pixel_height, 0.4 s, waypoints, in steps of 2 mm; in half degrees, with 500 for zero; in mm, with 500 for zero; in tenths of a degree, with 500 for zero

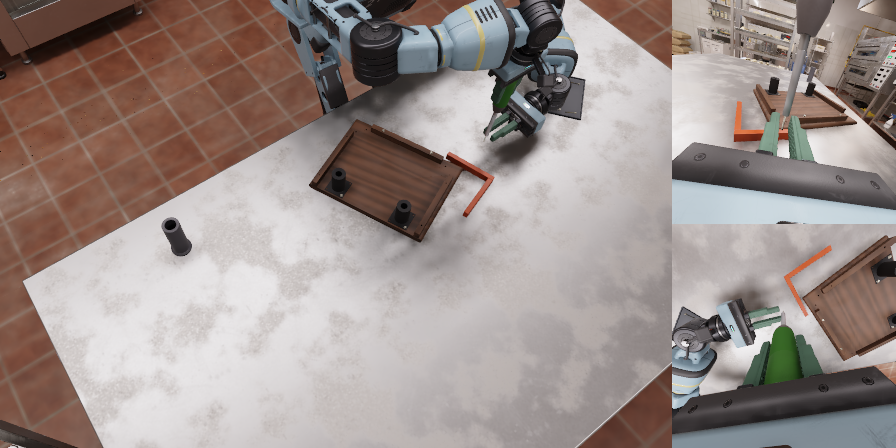R 376 958 860, -4 100 5, -82 0 -58, 33. L 391 1114 871, -81 7 -58, -58 0 82, 14. Base. Camera 1961, 1 88 48, 100 -1 0

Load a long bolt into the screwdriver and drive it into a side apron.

R489103503500500500467 L498128424500500500509 B500500500
